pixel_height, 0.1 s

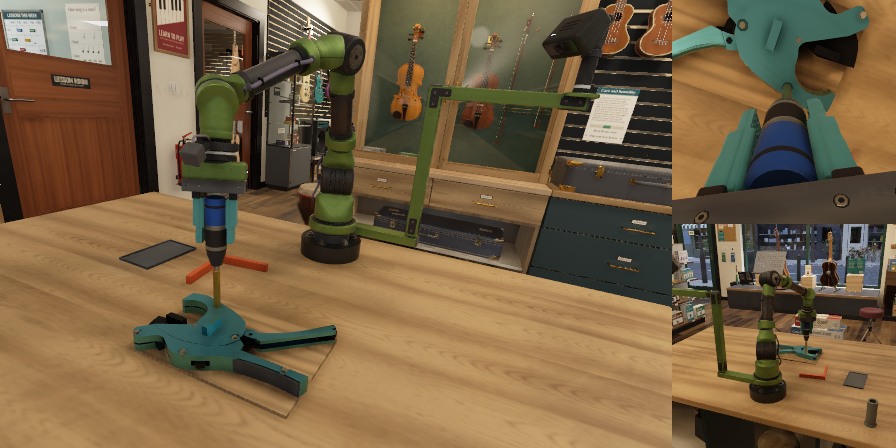R -181 217 538, 2 99 -14, -99 0 -15, 37. Camera 388, 3 31 95, 100 -9 0

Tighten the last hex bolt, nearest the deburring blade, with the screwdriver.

R215236169499500500464
